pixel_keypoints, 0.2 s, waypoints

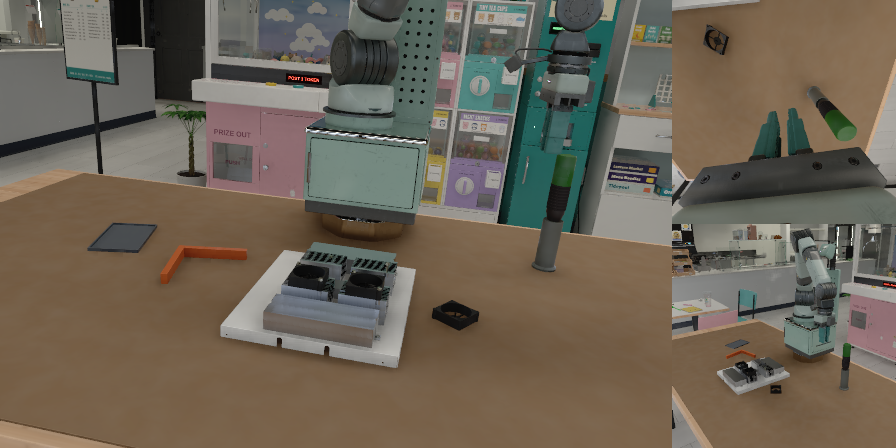R 378 -137 953, -7 94 33, 10 -32 94, 15. Camera 428, 7 -94 -33

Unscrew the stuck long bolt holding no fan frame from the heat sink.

R713289475698400477700395475
